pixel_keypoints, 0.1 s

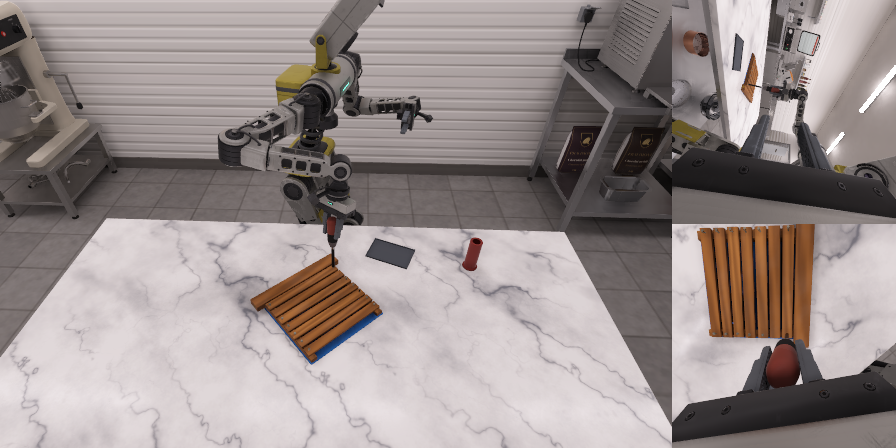R -13 24 1206, -12 85 51, -79 -39 47, 32. L 268 -388 1592, -32 62 -72, -1 -76 -65, 40. Base. Camera 987, -1 -76 -65

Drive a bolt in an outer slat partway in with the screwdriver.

R499459501498514507492509495 L572334500 B500500500
